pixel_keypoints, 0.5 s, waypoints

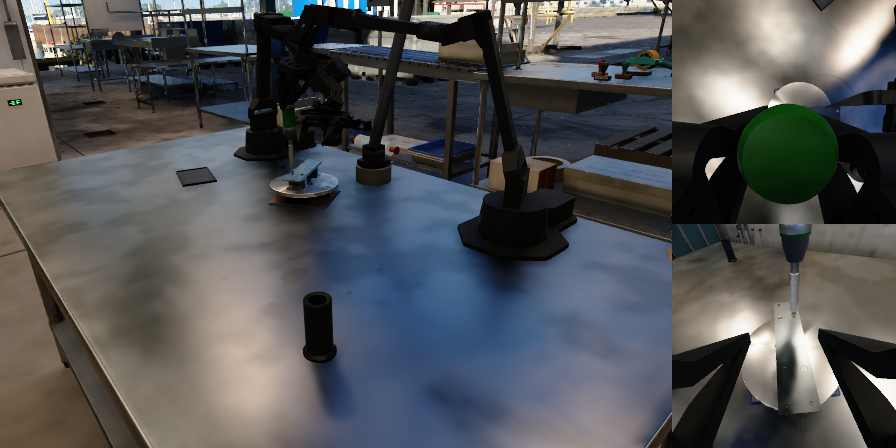R -61 -209 1241, -28 77 -57, -94 -10 32, 62. L -112 -276 1123, -32 81 49, 35 -38 86, 30. Camera 438, -3 -92 -40

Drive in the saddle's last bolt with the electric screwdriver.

R489332500 L465249503453322499446326507
